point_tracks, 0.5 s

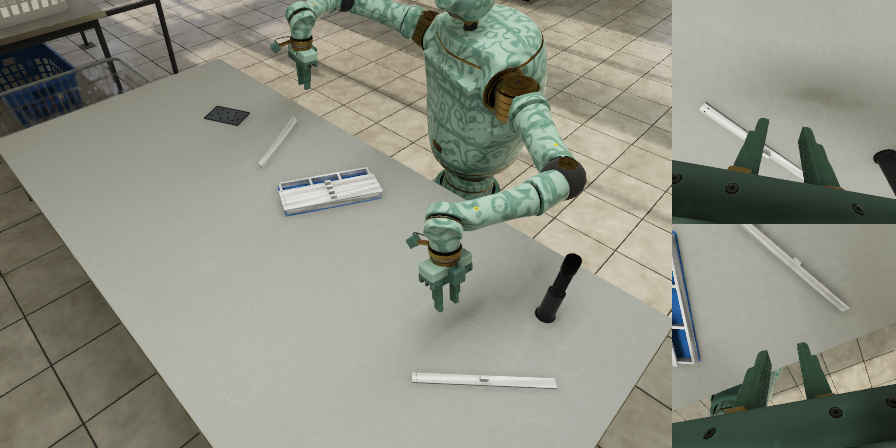R -104 -461 1534, 1 72 70, -52 -59 62, 30. L 248 173 1052, 15 84 52, 86 -37 36, 34. Base. Camera 965, -1 -72 -70
0: (301.1, 46.2, 1.450)
1: (307.0, 85.3, 1.518)
2: (299.7, 79.1, 1.549)
10: (444.2, 257.3, 0.989)
11: (454.7, 295.1, 1.061)
12: (436.2, 305.5, 1.042)
base: (0.000, 0.000, 0.000)

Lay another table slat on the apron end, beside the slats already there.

10: (482.0, 300.6, 0.947)
11: (489.2, 346.0, 1.001)
12: (464.6, 348.6, 0.998)
